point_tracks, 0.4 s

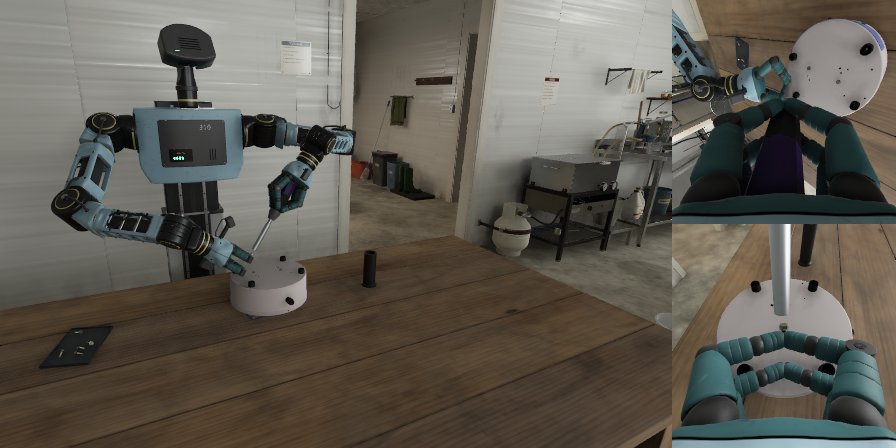R -232 109 1063, 65 41 64, 59 26 -76, 0, tips 19 -5 109, 19 5 109, -19 5 109, -19 -5 109. L -157 -48 1073, -52 84 -15, 68 51 52, 0, tips 19 7 128, 19 -8 129, -19 -8 129, -19 9 129. Base. Camera 1320, 2 -95 -30
0: (210.6, 247.0, 0.986)
1: (247.0, 262.3, 1.071)
2: (250.2, 264.8, 1.055)
3: (0.019, -0.005, 0.109)
4: (0.019, 0.005, 0.109)
5: (-0.019, 0.005, 0.109)
6: (-0.019, -0.005, 0.109)
10: (300.8, 168.8, 1.090)
11: (279.9, 207.1, 1.078)
12: (274.3, 203.2, 1.067)
13: (0.019, 0.007, 0.128)
14: (0.019, -0.008, 0.129)
15: (-0.019, -0.008, 0.129)
16: (-0.019, 0.009, 0.129)
base: (0.000, 0.000, 0.000)

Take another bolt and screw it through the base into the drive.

0: (210.2, 246.8, 0.986)
1: (246.6, 262.2, 1.071)
2: (249.8, 264.7, 1.055)
3: (0.019, 0.005, 0.101)
4: (0.019, -0.009, 0.095)
5: (-0.019, -0.010, 0.095)
6: (-0.019, 0.011, 0.095)
10: (299.6, 172.3, 1.088)
11: (278.5, 210.7, 1.075)
12: (272.8, 206.8, 1.066)
13: (0.018, -0.004, 0.123)
14: (0.019, 0.014, 0.116)
15: (-0.019, 0.013, 0.117)
16: (-0.019, -0.013, 0.117)
